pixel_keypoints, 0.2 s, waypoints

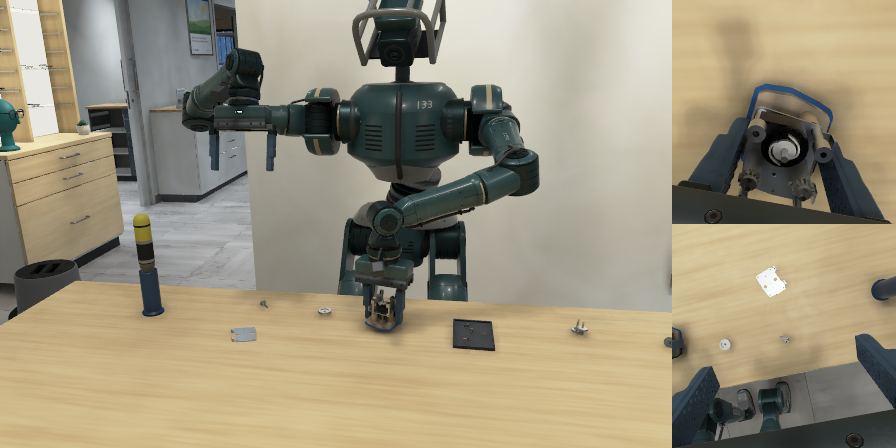R -196 -123 1156, -2 100 3, -98 -3 19, 110. L 100 189 1149, 2 96 28, -90 -10 42, 56. Base. Camera 530, -3 -96 -28

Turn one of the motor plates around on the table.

R407325500 L546554501531632494562636508
